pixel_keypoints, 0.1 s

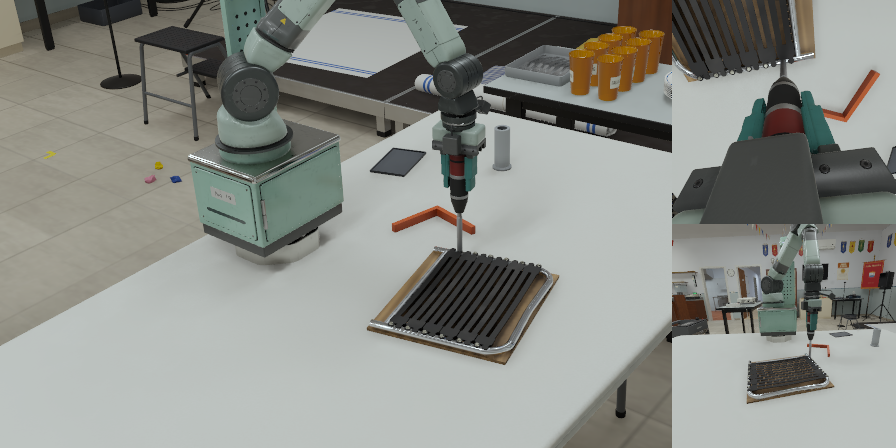R 248 -85 1858, 7 88 47, -87 -17 46, 37. Camera 1006, -8 -88 -47

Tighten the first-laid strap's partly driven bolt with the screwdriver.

R621354500626438505616435496
